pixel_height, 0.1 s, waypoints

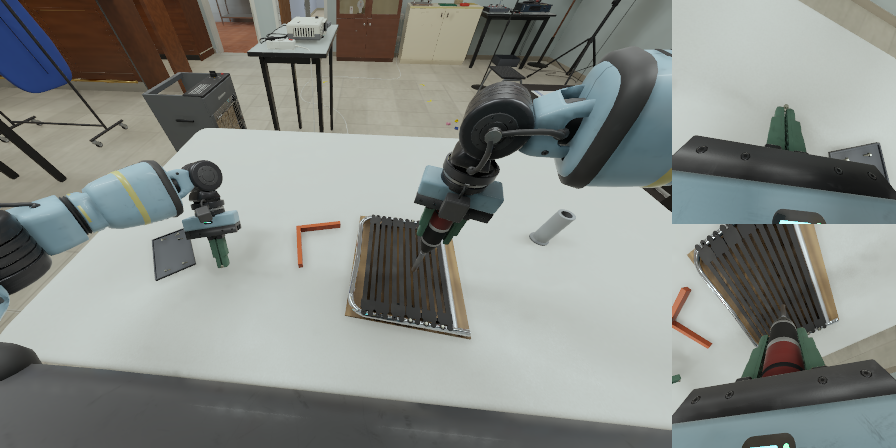R 186 332 260, -2 100 -3, 91 0 -40, 37. L -281 486 289, 12 80 -59, -98 0 -20, 2. Base. Head 5 50. Camera 530, 0 76 65, 100 0 0

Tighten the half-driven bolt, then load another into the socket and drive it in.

R436264199500498500488 L250264044465443483498 B500500500 E496499
